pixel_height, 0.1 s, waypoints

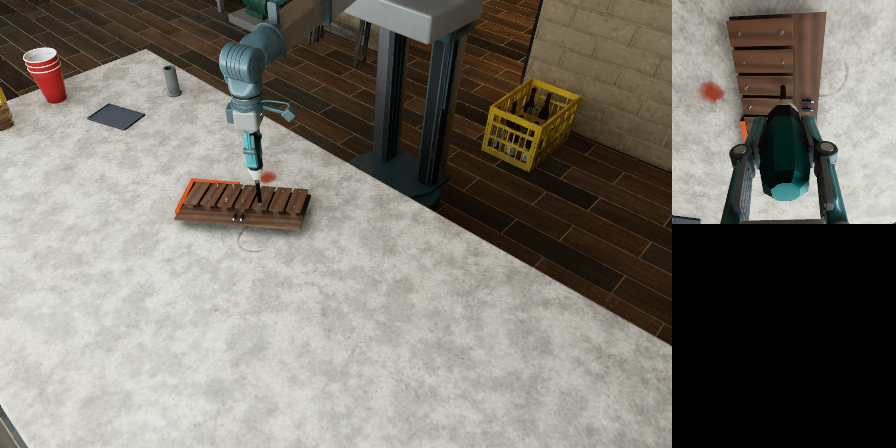R -190 754 1044, 0 100 -2, -13 -2 -99, 33. Base. Camera 936, 0 68 73, 100 0 0

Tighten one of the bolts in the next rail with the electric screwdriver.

R253154184500500500482 B500499500
